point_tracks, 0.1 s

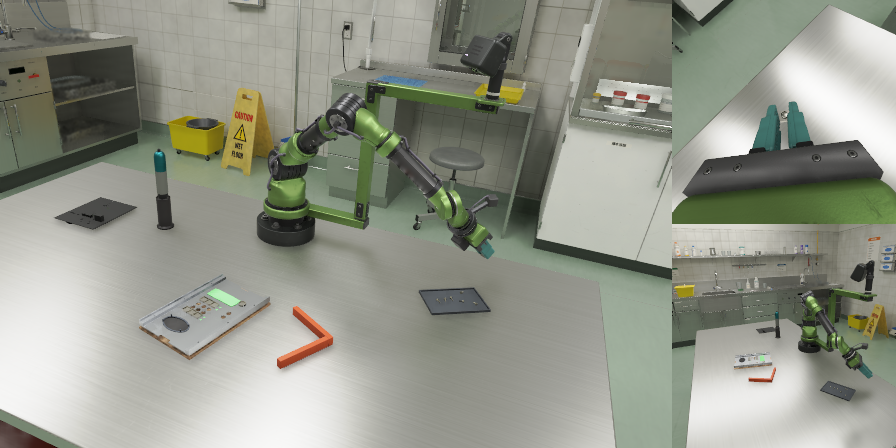R 384 67 1321, 58 51 64, 48 42 -77, 16. Camera 703, 7 -89 -44
0: (464.5, 225.6, 1.244)
1: (479.1, 245.9, 1.334)
2: (488.8, 252.4, 1.307)

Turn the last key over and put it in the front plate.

0: (452.3, 218.3, 1.226)
1: (464.1, 243.8, 1.315)
2: (473.1, 249.9, 1.290)
